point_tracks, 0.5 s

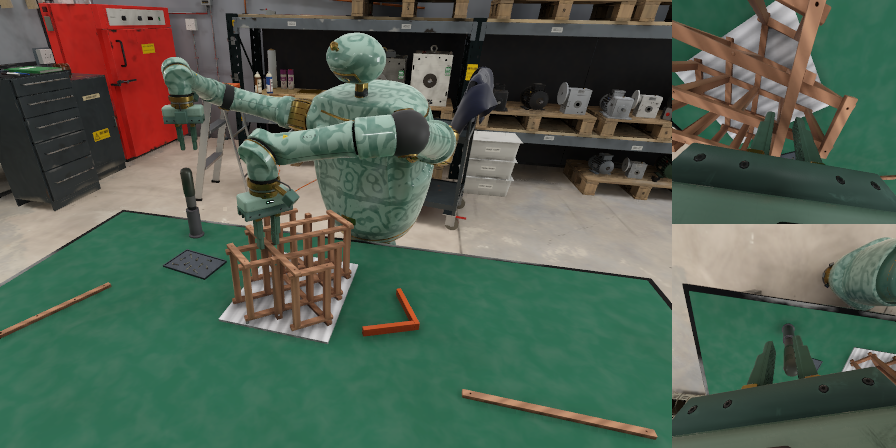R -457 -243 1205, -2 89 46, 99 -5 14, 25. L -155 38 881, -2 88 47, -82 26 -51, 26. Base. Camera 628, 2 -88 -47
0: (181.5, 105.2, 1.149)
1: (180.3, 145.0, 1.201)
2: (195.5, 144.6, 1.208)
10: (263.5, 191.2, 0.825)
11: (257.7, 242.6, 0.869)
12: (276.2, 237.0, 0.893)
base: (0.000, 0.000, 0.000)

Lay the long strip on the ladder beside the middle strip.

0: (181.7, 105.1, 1.149)
1: (180.4, 144.9, 1.201)
2: (195.7, 144.6, 1.208)
10: (288.9, 180.9, 0.778)
11: (282.2, 236.2, 0.822)
12: (300.3, 229.6, 0.848)
